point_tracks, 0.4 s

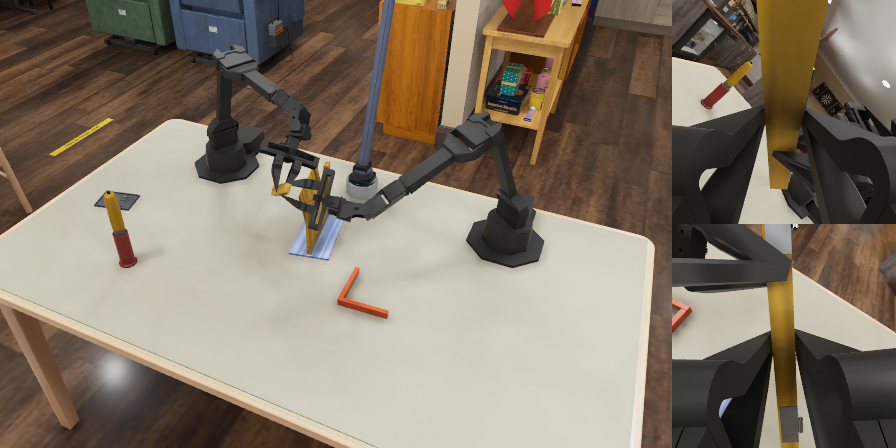R -138 -87 1466, -23 95 -21, -93 -28 -24, 13. L -120 -81 1423, -96 -25 10, 26 -96 5, 25. Camera 1843, 0 -79 -62
0: (291.4, 143.1, 1.491)
1: (285.7, 189.6, 1.470)
2: (273.1, 185.7, 1.462)
10: (332.9, 201.7, 1.410)
11: (287.4, 180.3, 1.424)
12: (282.5, 198.2, 1.422)

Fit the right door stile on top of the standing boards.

0: (291.5, 143.4, 1.492)
1: (284.9, 189.7, 1.470)
2: (274.0, 186.3, 1.463)
10: (332.9, 201.7, 1.410)
11: (288.2, 176.8, 1.423)
12: (281.5, 201.5, 1.421)
